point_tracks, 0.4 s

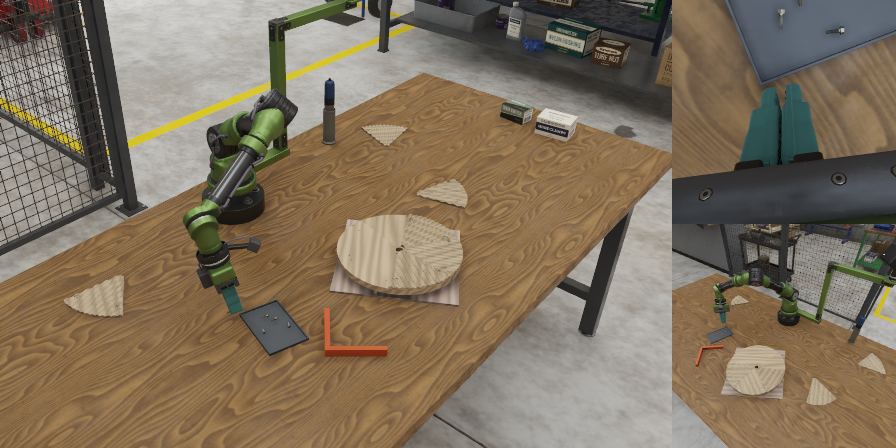R -222 178 1553, 24 82 52, 38 41 -83, 6. Camera 1079, 2 -82 -57
0: (215.6, 260.8, 1.491)
1: (232.0, 301.3, 1.564)
2: (235.1, 307.4, 1.542)

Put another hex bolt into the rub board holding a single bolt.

0: (194.4, 254.3, 1.506)
1: (214.6, 299.2, 1.562)
2: (213.9, 304.3, 1.540)
